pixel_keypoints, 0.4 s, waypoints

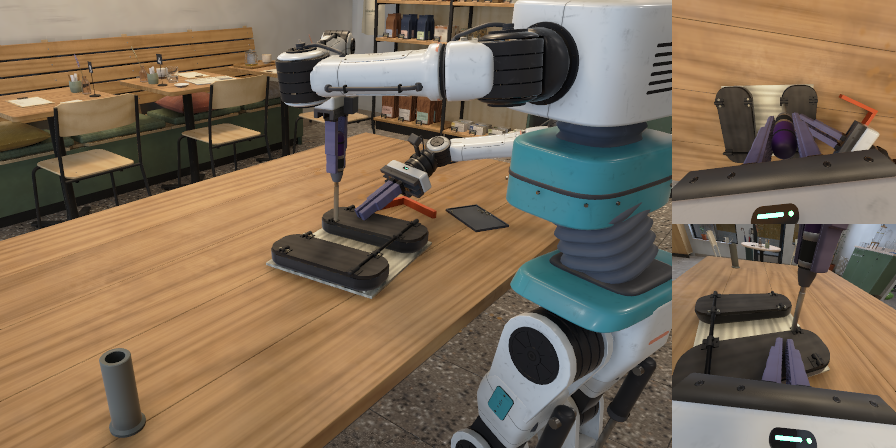R 64 -28 1326, -75 60 -28, -55 -34 76, 7. L 0 -133 1258, -1 92 40, 43 -36 83, 32. Base. Camera 565, 0 -92 -40

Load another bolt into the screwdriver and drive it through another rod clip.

R562440502530488500522480504 L500331499501408489497412510 B500500500
